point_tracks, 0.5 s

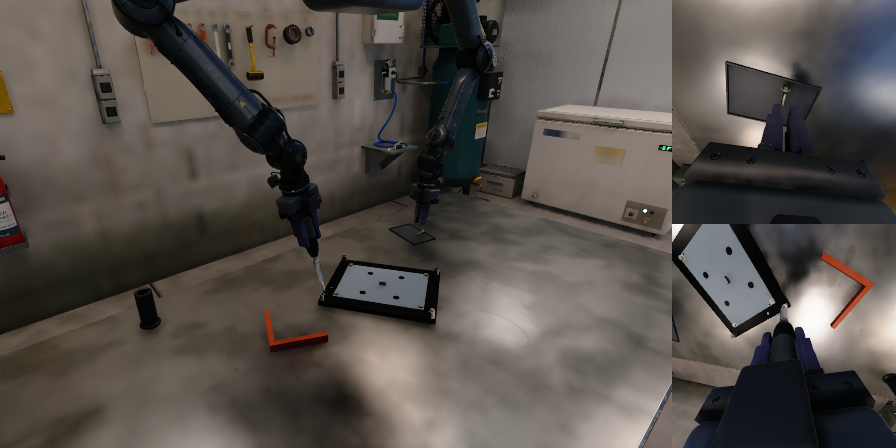R -63 32 930, 20 86 48, -59 50 -64, 32. L 296 -13 1380, -9 93 34, 54 34 -77, 11. Base. Camera 608, -1 -92 -40
0: (295.6, 191.0, 0.873)
1: (315.1, 230.8, 0.946)
2: (301.3, 242.1, 0.913)
10: (425.0, 186.3, 1.339)
11: (422.2, 220.7, 1.368)
12: (416.0, 217.9, 1.392)
base: (0.000, 0.000, 0.000)

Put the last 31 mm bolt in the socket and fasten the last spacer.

0: (294.5, 194.3, 0.880)
1: (312.6, 234.5, 0.951)
2: (301.6, 243.7, 0.924)
10: (424.2, 192.0, 1.348)
11: (421.5, 226.1, 1.378)
12: (415.4, 223.1, 1.401)
